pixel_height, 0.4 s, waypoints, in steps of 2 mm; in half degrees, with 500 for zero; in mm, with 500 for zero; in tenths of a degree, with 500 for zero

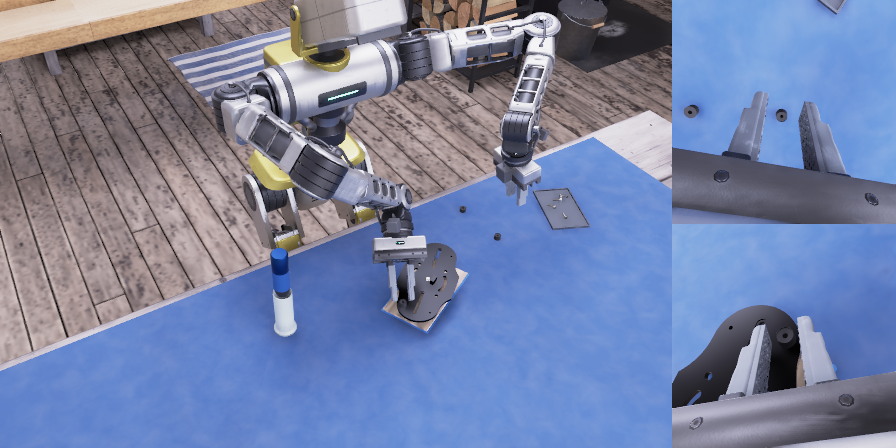R 139 1031 904, 6 56 -83, -100 0 -7, 24. L 420 980 1166, 19 98 9, 44 0 -90, 28. Base. Camera 1854, 0 68 74, 100 0 0

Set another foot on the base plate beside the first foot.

R397274444506504500500 L501220409490500519506 B500500500
